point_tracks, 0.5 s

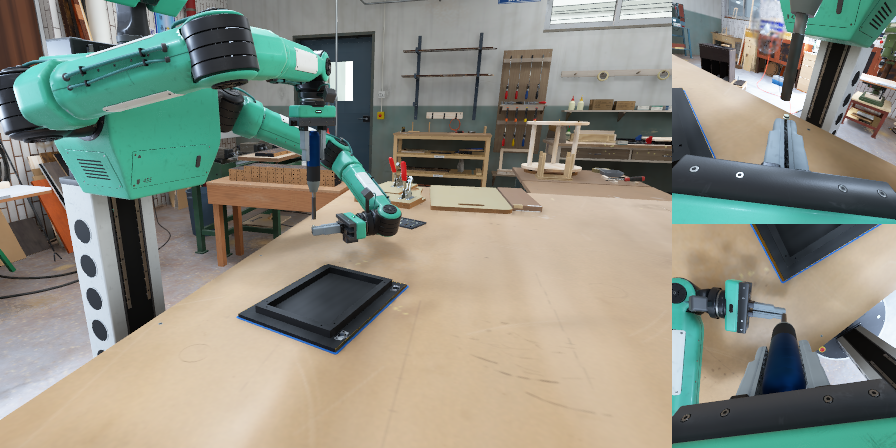R -57 -172 1007, 0 96 27, -78 17 -60, 35. L -52 18 1070, -95 14 -29, -32 -27 91, 2. Base. Camera 391, 0 -96 -28
0: (311.6, 104.9, 0.975)
1: (321.0, 153.9, 1.024)
2: (303.2, 155.3, 0.991)
10: (357.5, 223.6, 1.105)
11: (314.6, 228.6, 1.079)
12: (316.8, 230.9, 1.060)
base: (0.000, 0.000, 0.000)

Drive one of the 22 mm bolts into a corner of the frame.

0: (310.8, 108.6, 0.980)
1: (314.6, 157.6, 1.019)
2: (308.1, 158.2, 1.007)
10: (357.4, 223.6, 1.105)
11: (314.7, 228.6, 1.079)
12: (316.7, 230.7, 1.061)
